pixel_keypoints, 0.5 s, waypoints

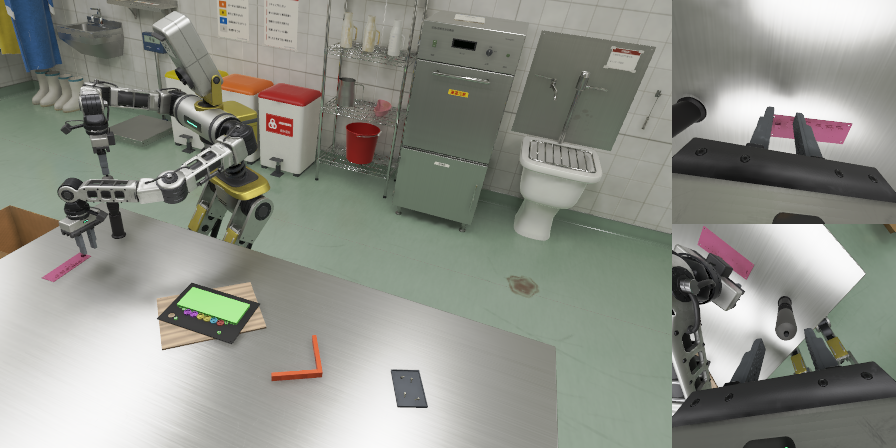R -759 -187 1506, -9 84 54, -47 -51 72, 56. L -802 76 1489, -4 85 52, -43 46 -78, 28. Base. Camera 986, 9 -84 -53

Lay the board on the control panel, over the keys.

R262362500 L237486516241538515253527516 B500500500
